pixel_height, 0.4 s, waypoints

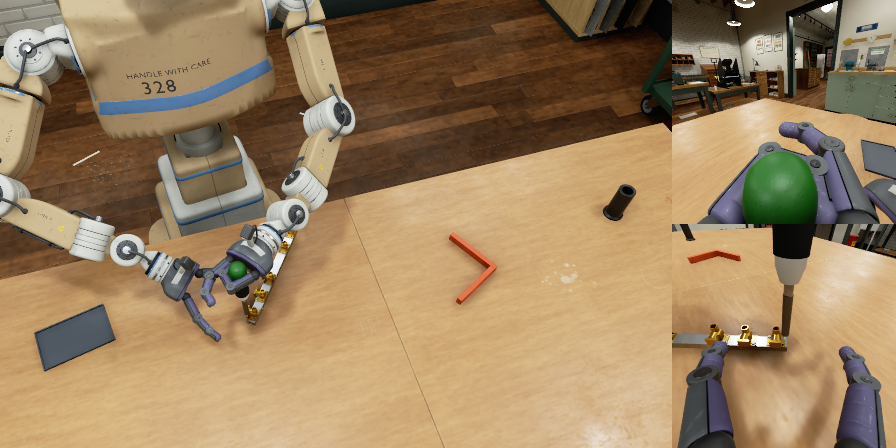R -216 1079 570, 84 47 -28, -31 0 -95, 126, tips 0 -75 146, 0 74 146. L -218 925 493, -54 0 -84, -84 0 54, 0, tips 0 2 139, 0 17 61. Base. Camera 1131, 1 81 59, 100 -1 0

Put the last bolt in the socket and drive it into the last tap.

R229304052500500500500i500500500 L212304195501500500500t500494499i496471460 B500500500
